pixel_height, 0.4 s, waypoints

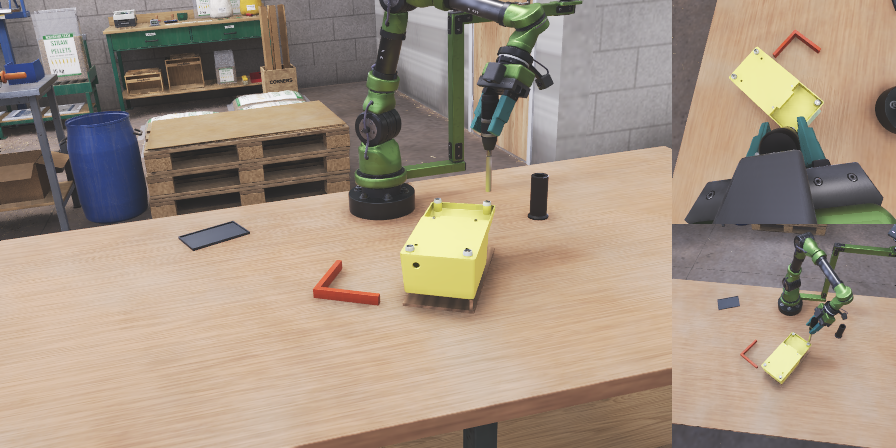R 272 325 1243, -44 85 -31, -53 3 85, 37. Camera 604, -3 38 93, 100 7 0

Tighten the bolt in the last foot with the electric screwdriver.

R485125280501500499463
